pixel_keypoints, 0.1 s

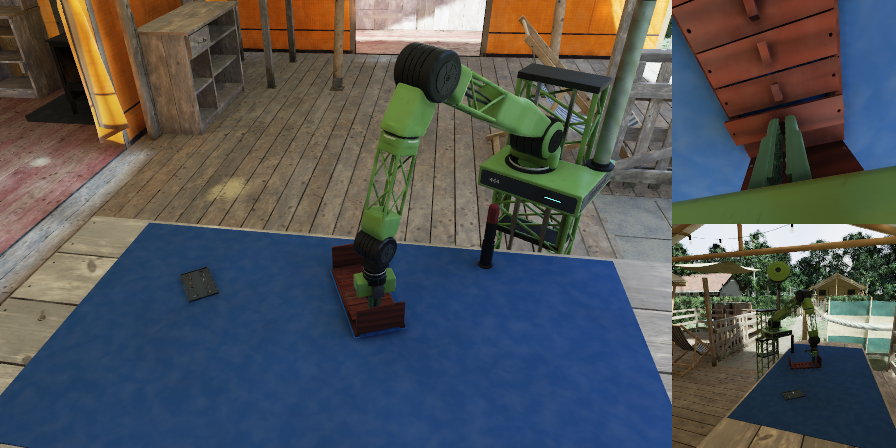R 112 259 1529, 3 83 56, 97 -15 17, 7. Base. Camera 1097, -3 -83 -56

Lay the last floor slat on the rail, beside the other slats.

R537585502533632502540630501 B500500500
